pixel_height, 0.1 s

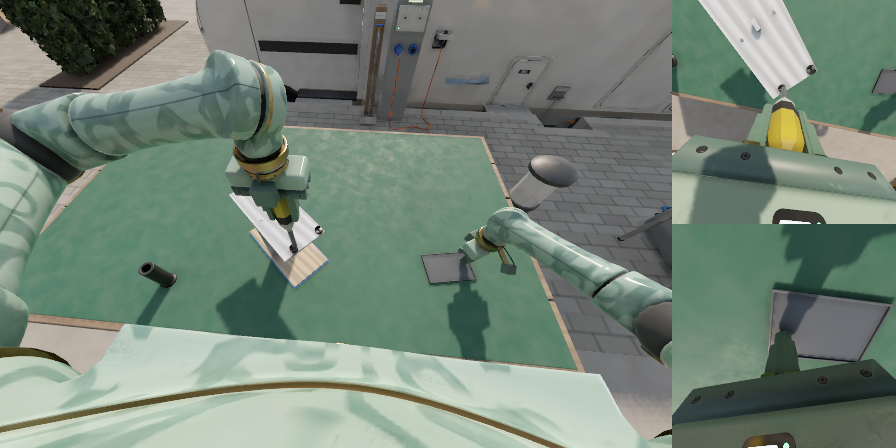R 409 655 292, 0 100 1, -91 0 -42, 0. L -97 338 244, 1 100 1, 100 -1 -8, 33. Base. Head 5 57. Camera 677, 0 84 55, 100 0 0

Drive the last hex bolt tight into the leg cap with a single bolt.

R466258031499500500514 L283212339500500500467 B500500500
